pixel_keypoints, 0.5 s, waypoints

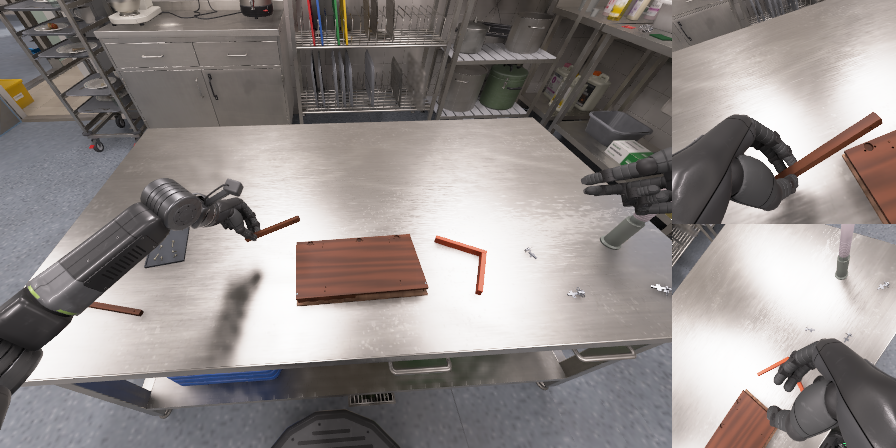R 385 -63 408, -71 11 69, 70 8 71, 24, tips 15 28 124, 24 66 125, 6 66 125, -10 40 66, -21 39 60. L -201 22 669, 38 67 64, 10 66 -75, 6, tips 16 -36 124, 24 -57 125, 7 -57 125, -10 -43 56, -22 -42 51. Base. Camera 604, 0 -67 -74

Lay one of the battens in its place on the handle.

R855494594739458581738486576t500500500i500500500m500501500r500500500l500500500 L386472475427525462427518457t501486495i498507497m499506497r500500500l500500500
